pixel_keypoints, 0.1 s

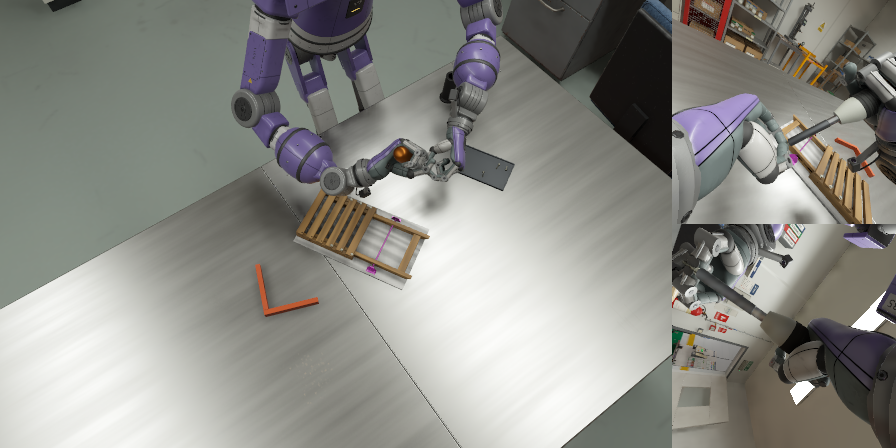R 209 -119 1012, 80 37 -46, 39 -92 -5, 0, tips 35 63 103, 20 36 70, 6 35 69, -9 32 63. L 224 -124 1173, -80 55 22, -46 -81 35, 0, tips 18 -41 106, 19 -53 107, 6 -45 62, -10 -43 56. Base. Camera 1100, -3 -45 -89

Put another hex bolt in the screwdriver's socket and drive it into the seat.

R548392499595419499598406500t499503498i501509486m500510487r499512491 L629383499t501495497i501504498m500500501r500500500 B500500500
